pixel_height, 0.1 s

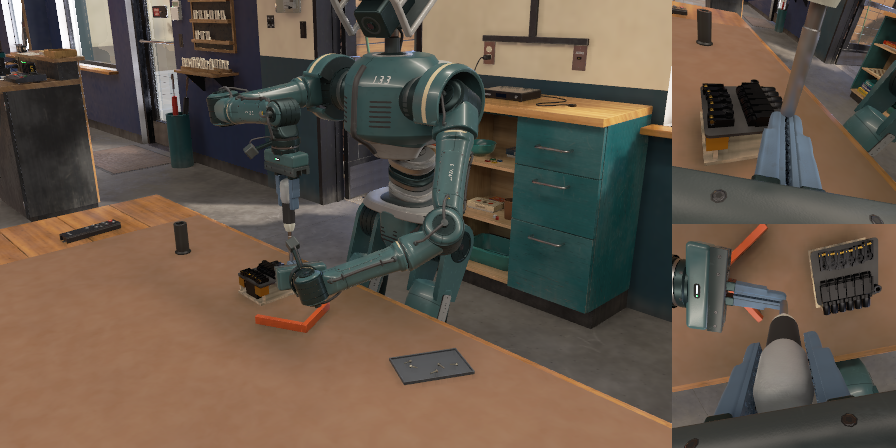R -123 454 1467, 0 100 0, -65 0 76, 34. L -120 609 1455, -26 15 95, 97 0 26, 2. Base. Camera 722, -1 33 94, 100 3 0

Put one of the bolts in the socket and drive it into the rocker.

R288202266500500500466 L292264114500500500515 B500500500
